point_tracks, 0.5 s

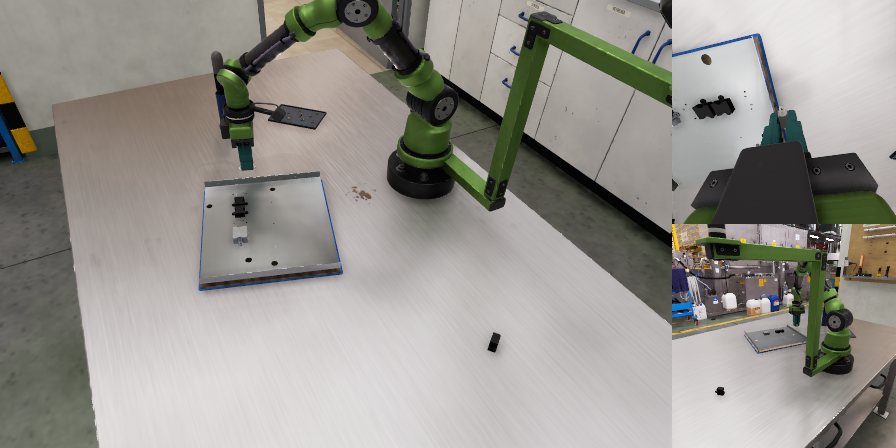R -213 -147 1183, 0 74 67, -15 -66 73, 12. Camera 752, 0 -74 -67
0: (239.4, 117.1, 1.102)
1: (245.9, 165.4, 1.171)
2: (245.7, 157.8, 1.195)

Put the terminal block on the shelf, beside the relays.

0: (229.9, 138.5, 1.071)
1: (237.2, 186.2, 1.142)
2: (237.1, 179.0, 1.162)
